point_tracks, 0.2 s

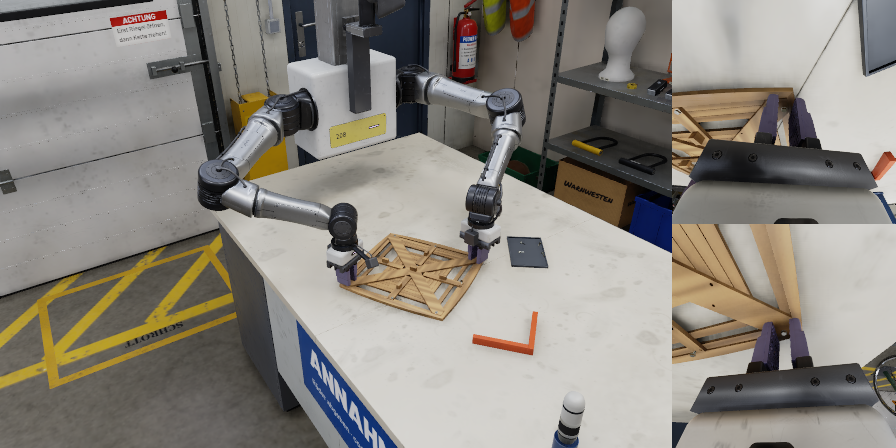R 29 142 1475, 6 86 51, -61 44 -66, 17. L 390 87 1522, 6 86 51, 65 35 -67, 17. Base. Camera 896, -6 -86 -51
0: (343.4, 238.2, 1.413)
1: (350.0, 272.8, 1.487)
2: (341.7, 279.7, 1.463)
10: (480.3, 216.7, 1.461)
11: (482.8, 257.2, 1.509)
12: (471.7, 252.0, 1.534)
base: (0.000, 0.000, 0.000)

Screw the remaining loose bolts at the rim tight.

0: (343.4, 238.1, 1.413)
1: (348.6, 273.6, 1.484)
2: (343.2, 278.9, 1.465)
10: (480.3, 216.8, 1.461)
11: (481.0, 256.5, 1.513)
12: (473.3, 252.8, 1.530)
